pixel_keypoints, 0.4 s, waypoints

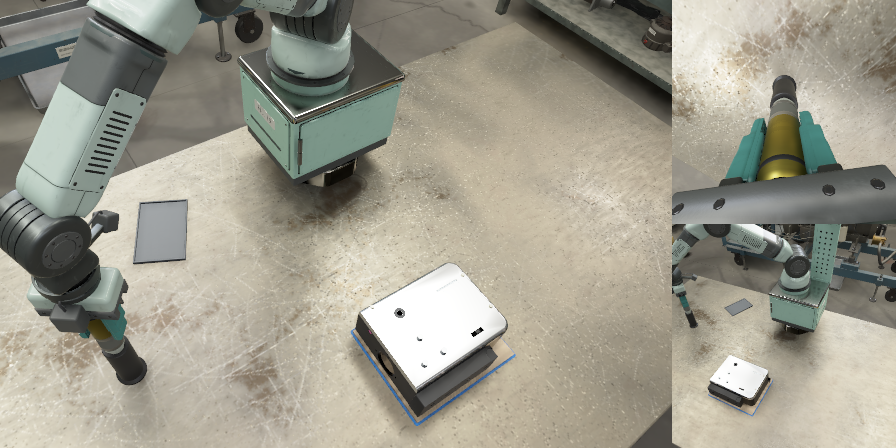R -322 141 693, -8 60 80, 100 6 6, 34. Camera 829, 8 -60 -80

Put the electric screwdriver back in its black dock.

R239587500239649500297653502
